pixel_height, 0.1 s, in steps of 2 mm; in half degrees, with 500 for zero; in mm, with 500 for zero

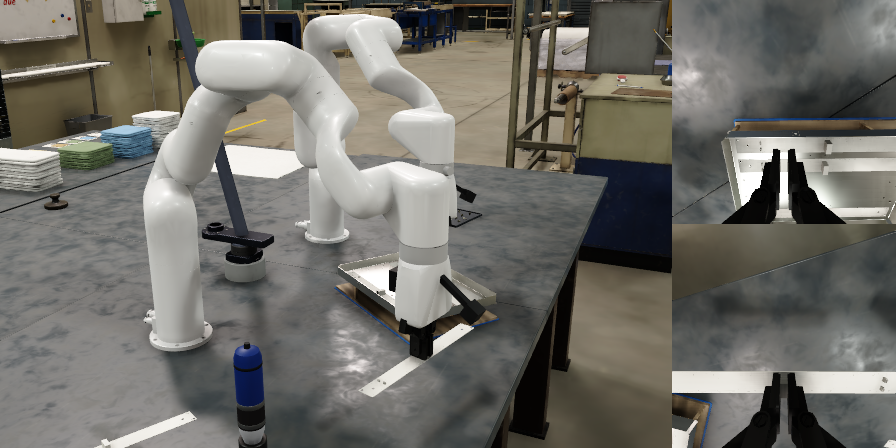R 132 552 1023, 1 100 0, -66 0 -75, 7. L 222 552 1538, 0 100 -1, 46 -1 -89, 7. Camera 1432, 0 32 95, 100 1 0

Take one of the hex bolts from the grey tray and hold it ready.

R417326441500511501493 L436229438501500500499
